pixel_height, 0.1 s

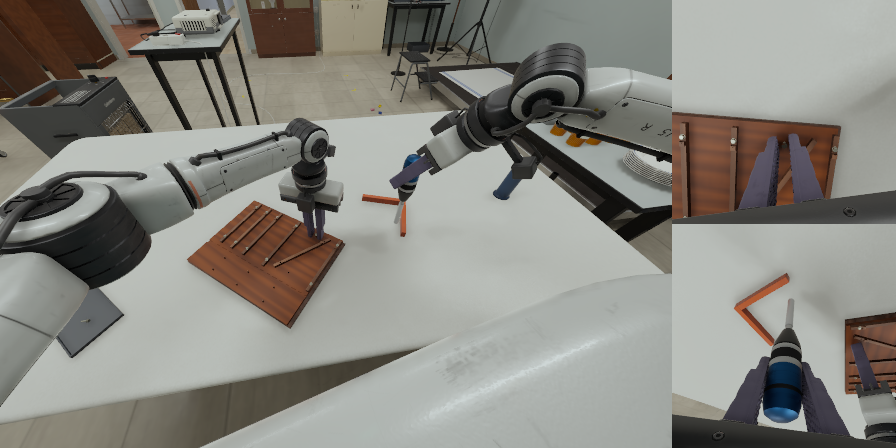R 148 311 392, -34 84 42, -78 0 -63, 37. L -53 463 358, -1 100 0, 96 1 -28, 14. Base. Head -20 50. Camera 496, 0 77 64, 100 0 0

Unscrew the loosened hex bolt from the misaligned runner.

R403176187500500500490 L315232034500500500486 B500500500
